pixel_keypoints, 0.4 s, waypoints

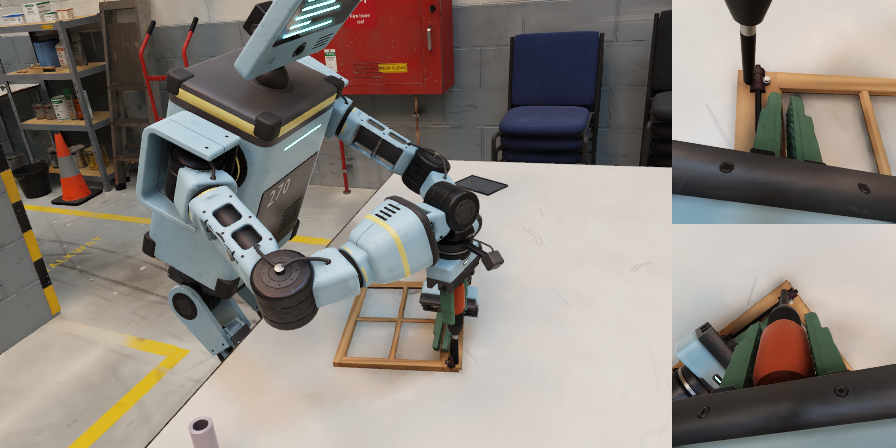R 215 157 1094, 11 90 42, -59 40 -70, 38. L 205 235 1178, -26 86 -44, -91 -7 41, 7. Base. Camera 755, -11 -90 -42

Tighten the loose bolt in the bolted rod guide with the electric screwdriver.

R615536497619620486614628510 L614597501596678503612682501 B500500500
